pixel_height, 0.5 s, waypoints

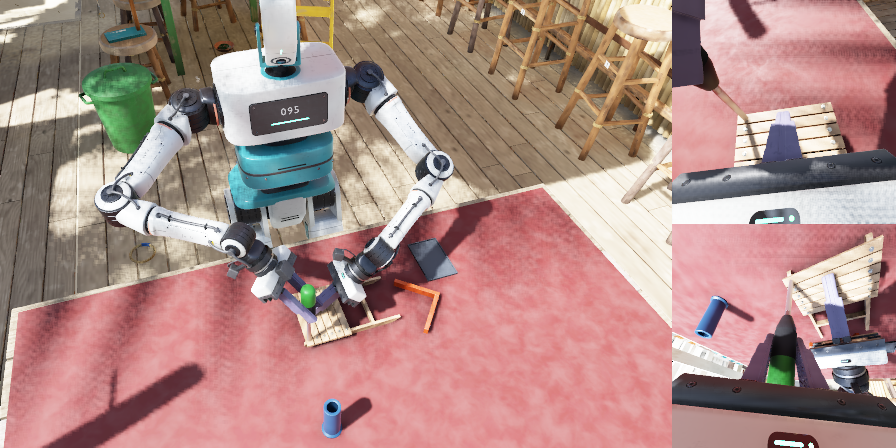R -39 1022 700, 62 76 -18, 28 0 96, 35. L -54 1147 777, -68 69 -24, -32 1 95, 0. Base. Camera 1186, 1 72 69, 100 -1 0

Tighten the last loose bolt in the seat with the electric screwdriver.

R298289185500500500465 L309313029502500498501 B500500500
